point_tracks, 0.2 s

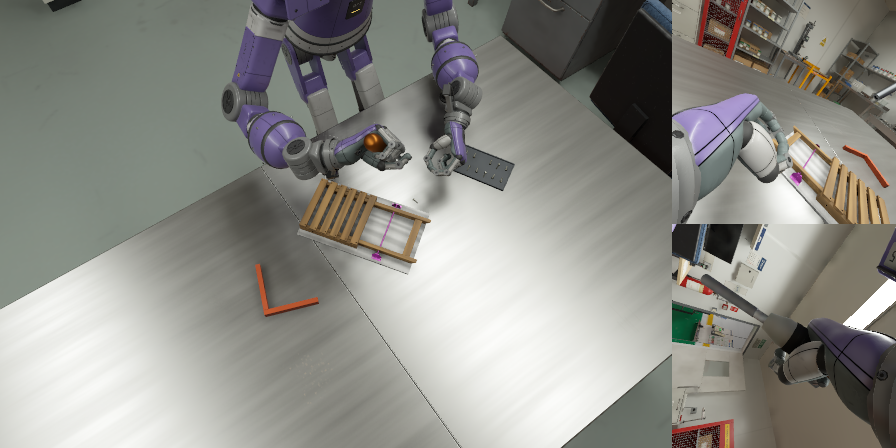R 136 -114 905, 73 55 -40, 54 -83 -15, 0, tips 35 62 104, 20 36 70, 5 35 69, -9 32 64. L 231 -131 1175, -74 64 20, -53 -74 42, 0, tips 18 -42 106, 20 -52 107, 6 -45 63, -10 -43 56. Base. Camera 1100, -3 -45 -89
0: (358.5, 134.1, 0.952)
1: (402.3, 168.2, 0.906)
2: (408.2, 159.4, 0.903)
3: (0.035, 0.062, 0.104)
4: (0.020, 0.036, 0.070)
5: (0.005, 0.035, 0.069)
6: (-0.009, 0.032, 0.064)
10: (465.2, 138.0, 1.151)
11: (424.7, 167.8, 1.179)
12: (429.6, 173.3, 1.171)
13: (0.018, -0.042, 0.106)
14: (0.020, -0.052, 0.107)
15: (0.006, -0.045, 0.063)
16: (-0.010, -0.043, 0.056)
base: (0.000, 0.000, 0.000)

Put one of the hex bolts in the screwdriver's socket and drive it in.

0: (354.6, 131.8, 0.935)
1: (399.1, 166.7, 0.889)
2: (405.0, 157.8, 0.886)
3: (0.034, 0.064, 0.102)
4: (0.021, 0.047, 0.058)
5: (0.005, 0.046, 0.058)
6: (-0.010, 0.043, 0.051)
10: (474.1, 127.2, 1.143)
11: (436.3, 160.2, 1.192)
12: (441.2, 165.6, 1.184)
13: (0.018, -0.040, 0.106)
14: (0.019, -0.055, 0.107)
15: (0.006, -0.044, 0.071)
16: (-0.010, -0.041, 0.063)
